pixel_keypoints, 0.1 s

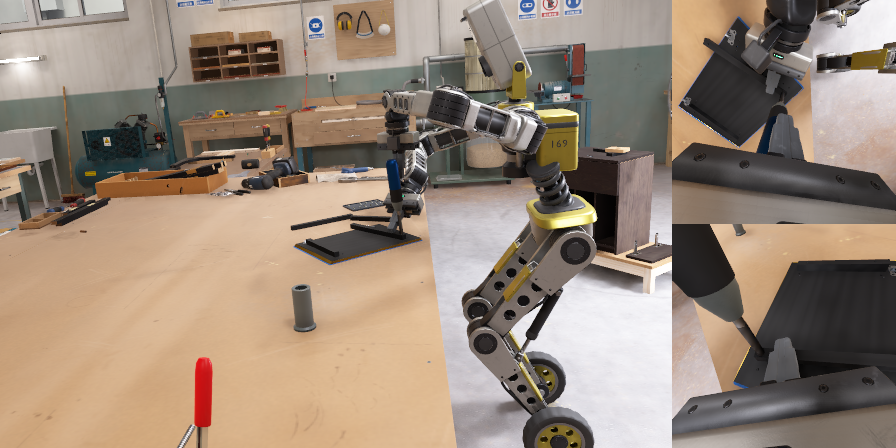R 168 12 1769, -41 76 -50, -83 -8 56, 0. L 184 -143 1707, 8 96 27, 88 5 -47, 0. Base. Camera 521, -8 -96 -26

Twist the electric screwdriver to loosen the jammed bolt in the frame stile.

R569468502559515505553514505 L559363500565427499558426499
